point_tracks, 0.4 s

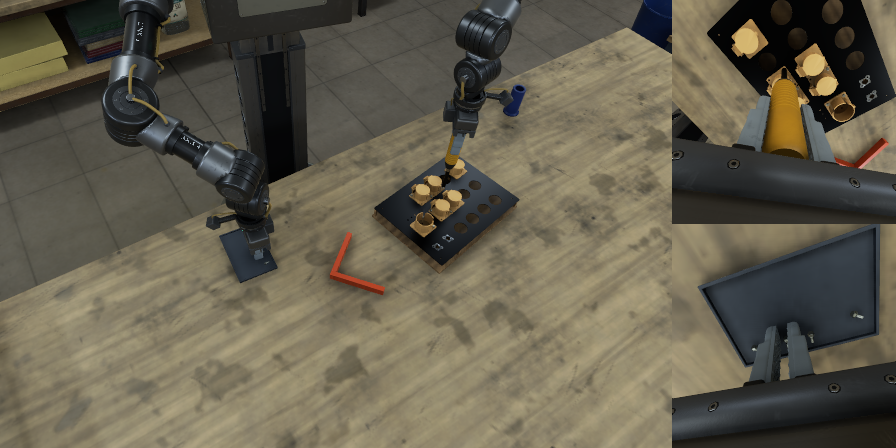R -191 67 1233, -3 60 80, -38 -74 55, 10. L 284 -191 1214, -3 60 80, -12 79 -60, 30. Base. Camera 1047, 3 -60 -80
0: (251.1, 220.6, 1.137)
1: (258.0, 255.4, 1.225)
2: (254.4, 246.0, 1.241)
10: (466.3, 103.3, 1.118)
11: (454.6, 150.4, 1.199)
12: (454.2, 135.7, 1.229)
base: (0.000, 0.000, 0.000)

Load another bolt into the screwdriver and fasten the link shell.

0: (250.8, 220.7, 1.137)
1: (257.7, 255.0, 1.226)
2: (254.4, 246.5, 1.240)
10: (465.7, 105.2, 1.122)
11: (453.9, 147.5, 1.212)
12: (453.8, 141.6, 1.224)
